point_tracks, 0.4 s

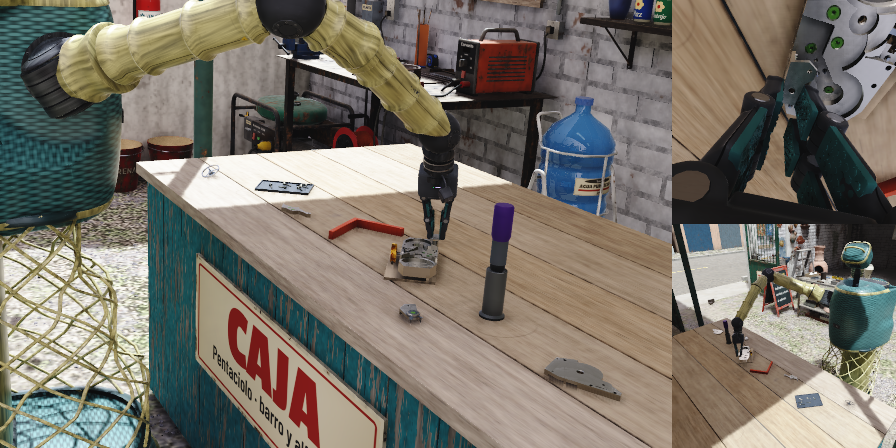R 220 6 1917, 4 83 55, -98 -6 16, 13. Base. Camera 643, 6 -95 -30
0: (437.2, 178.2, 1.851)
1: (443.5, 226.1, 1.914)
2: (428.3, 225.2, 1.920)
base: (0.000, 0.000, 0.000)

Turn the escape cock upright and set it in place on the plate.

0: (437.4, 179.8, 1.850)
1: (440.7, 227.3, 1.915)
2: (431.5, 226.7, 1.919)
